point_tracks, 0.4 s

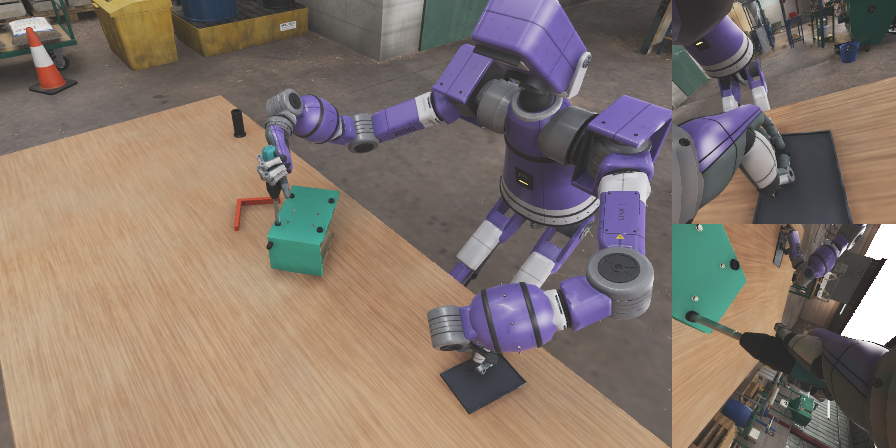R -184 -91 988, -69 68 -25, 70 53 -48, 0, tips 64 96 78, 21 33 79, 5 30 72, -11 24 54. L 329 301 950, 24 83 50, -65 52 -56, 3, tips 18 -34 106, 18 -60 108, 7 -43 74, -10 -40 66. Base. Camera 845, 0 -76 -65
0: (291.2, 148.2, 1.017)
1: (250.3, 180.3, 0.993)
2: (255.8, 184.7, 0.983)
3: (0.064, 0.096, 0.078)
4: (0.021, 0.033, 0.079)
5: (0.005, 0.030, 0.072)
6: (-0.011, 0.024, 0.054)
10: (483.6, 322.5, 0.890)
11: (485.0, 366.1, 0.944)
12: (489.7, 358.9, 0.957)
13: (0.018, -0.034, 0.106)
14: (0.018, -0.060, 0.108)
15: (0.007, -0.043, 0.074)
16: (-0.010, -0.040, 0.066)
base: (0.000, 0.000, 0.000)

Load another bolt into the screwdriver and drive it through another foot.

0: (291.1, 148.6, 1.018)
1: (250.1, 180.5, 0.993)
2: (255.5, 184.8, 0.983)
3: (0.064, 0.095, 0.080)
4: (0.022, 0.032, 0.073)
5: (0.005, 0.031, 0.066)
6: (-0.011, 0.027, 0.051)
10: (483.6, 322.8, 0.891)
11: (485.2, 365.9, 0.946)
12: (489.4, 359.4, 0.957)
13: (0.018, -0.037, 0.107)
14: (0.019, -0.055, 0.108)
